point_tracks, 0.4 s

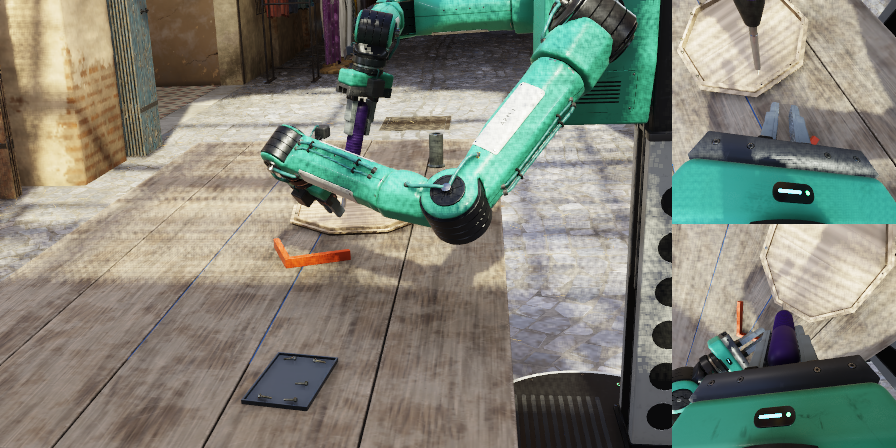R 44 -199 1774, -17 94 31, 80 -5 59, 33. L -3 -32 1723, 44 51 74, 70 33 -64, 16. Base. Camera 589, -5 -95 -31
0: (366.3, 71.2, 1.737)
1: (346.0, 127.8, 1.758)
2: (366.1, 128.1, 1.790)
10: (306.0, 174.9, 1.634)
11: (339.5, 210.2, 1.712)
12: (327.2, 204.6, 1.735)
base: (0.000, 0.000, 0.000)

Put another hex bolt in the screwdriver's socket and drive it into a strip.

0: (368.1, 78.4, 1.733)
1: (348.3, 134.6, 1.757)
2: (364.5, 135.2, 1.783)
10: (301.6, 182.8, 1.550)
11: (331.5, 226.4, 1.622)
12: (322.9, 219.6, 1.643)
